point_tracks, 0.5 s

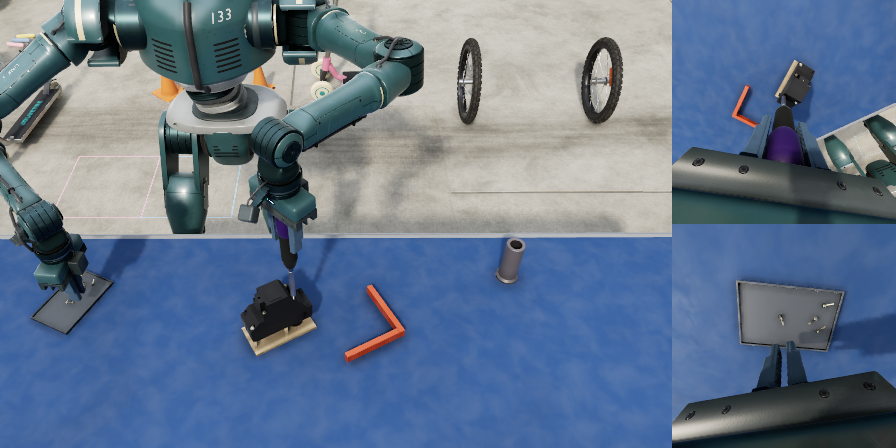R -534 140 1240, 1 70 72, 11 -71 69, 9. L -85 25 1031, 1 69 72, -72 -49 49, 35. Base. Camera 1035, -1 -69 -72
0: (55.9, 252.1, 1.154)
1: (72.9, 296.4, 1.230)
2: (78.7, 285.2, 1.250)
10: (280.2, 186.0, 0.944)
11: (274.8, 229.7, 1.044)
12: (296.7, 246.0, 1.017)
base: (0.000, 0.000, 0.000)

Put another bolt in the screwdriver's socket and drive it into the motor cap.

0: (55.7, 252.0, 1.154)
1: (72.7, 296.4, 1.230)
2: (78.5, 285.0, 1.250)
10: (280.7, 186.4, 0.946)
11: (282.1, 235.2, 1.037)
12: (290.0, 241.1, 1.027)
